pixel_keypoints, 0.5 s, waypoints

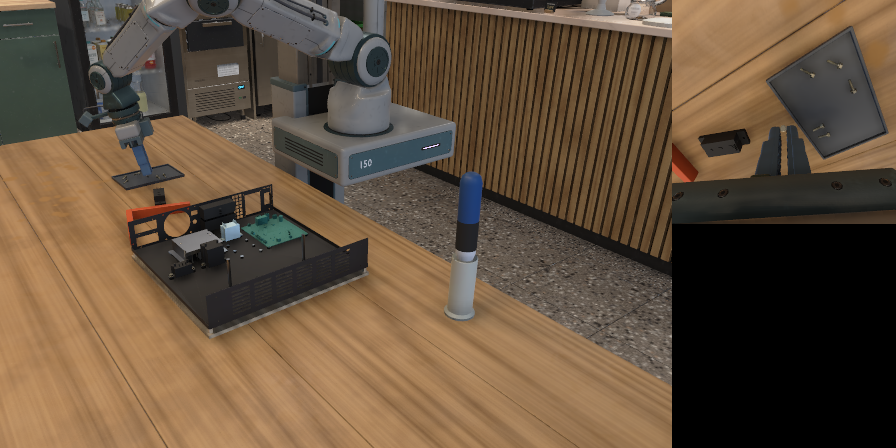R -443 -129 1415, 21 87 45, -19 -42 89, 6. Base. Camera 1304, 0 -90 -43

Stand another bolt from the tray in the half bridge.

R307342495315419495311416488 B500500500
